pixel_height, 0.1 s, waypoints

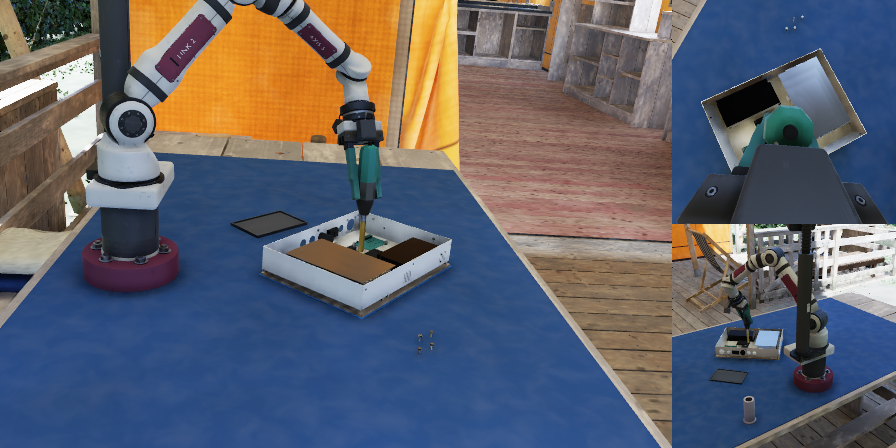R 89 399 1243, 17 88 -44, -93 0 -36, 34. Camera 557, 3 35 94, 100 -8 0

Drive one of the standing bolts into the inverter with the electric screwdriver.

R366190162500500500466
